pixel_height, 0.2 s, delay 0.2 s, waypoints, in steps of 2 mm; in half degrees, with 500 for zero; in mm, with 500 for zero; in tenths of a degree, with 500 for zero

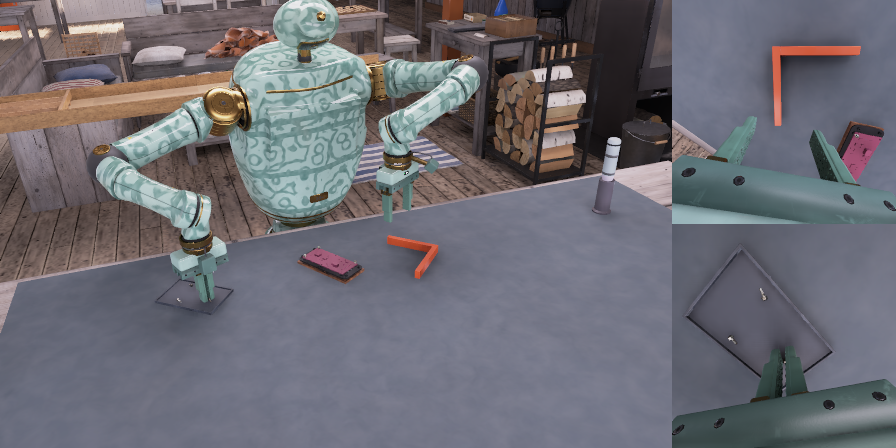R -323 728 1066, 0 100 0, 78 0 63, 6. L 121 639 1264, 0 100 1, -65 0 -76, 68. Base. Camera 1503, -2 47 88, 100 5 0

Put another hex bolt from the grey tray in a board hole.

R205285398500490497497 L397210432500501501501 B500500500
